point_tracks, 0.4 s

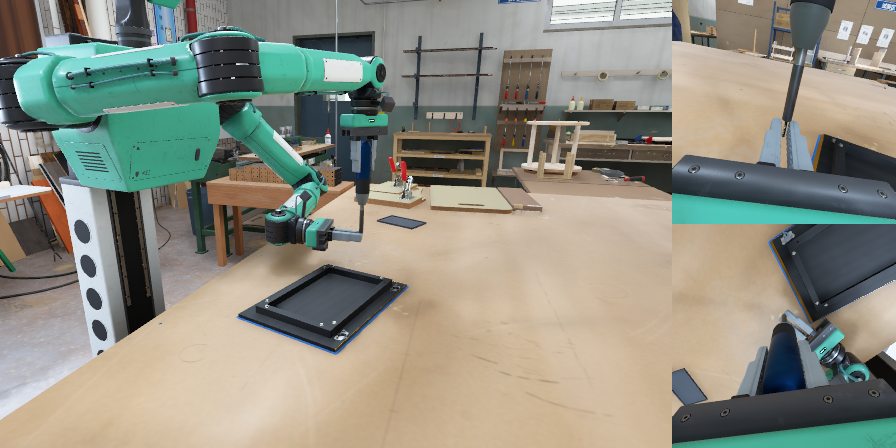R 65 -138 957, -1 96 28, -78 17 -60, 34. L 54 31 1011, 98 10 -18, -20 27 -94, 8. Base. Camera 391, 0 -96 -28
0: (363.5, 113.4, 0.924)
1: (370.5, 164.5, 0.974)
2: (353.8, 166.3, 0.941)
10: (310.3, 230.6, 1.032)
11: (355.5, 237.1, 0.998)
12: (357.1, 233.8, 1.024)
base: (0.000, 0.000, 0.000)

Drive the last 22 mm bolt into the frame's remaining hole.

0: (363.5, 113.1, 0.925)
1: (365.3, 164.8, 0.964)
2: (359.1, 165.5, 0.952)
10: (309.5, 230.1, 1.032)
11: (354.5, 237.0, 0.996)
12: (356.4, 233.2, 1.026)
